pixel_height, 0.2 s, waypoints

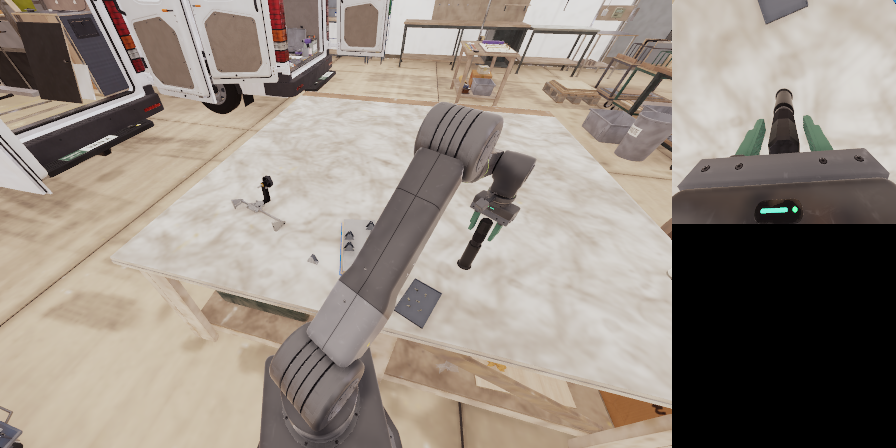R 457 565 572, 0 100 0, -61 1 80, 54. Base. Camera 735, 0 68 73, 100 0 0

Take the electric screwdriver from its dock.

R477236142500500500500 B500500500
